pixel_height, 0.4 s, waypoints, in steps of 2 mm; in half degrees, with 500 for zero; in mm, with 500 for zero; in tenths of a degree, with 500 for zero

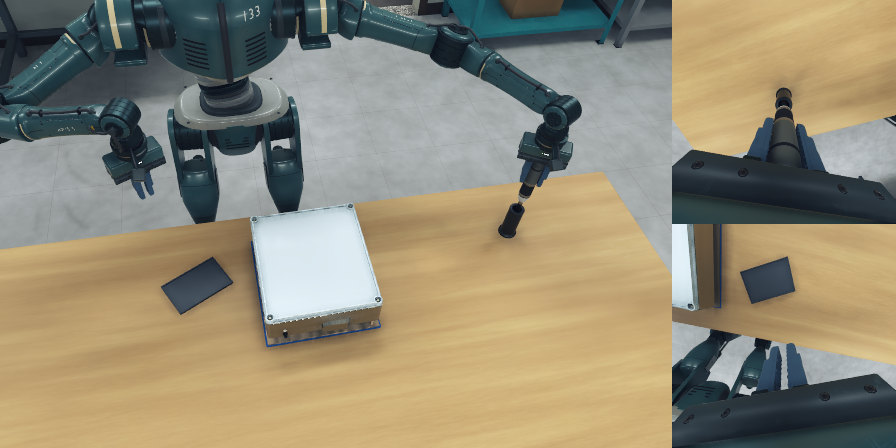R -377 954 826, 0 100 0, -80 0 -60, 9. L 520 1003 942, 0 100 0, -95 0 31, 30. Base. Camera 1978, 3 79 62, 100 -4 0

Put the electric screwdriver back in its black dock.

R144190512500500500501 L525187469499501499470 B500500500
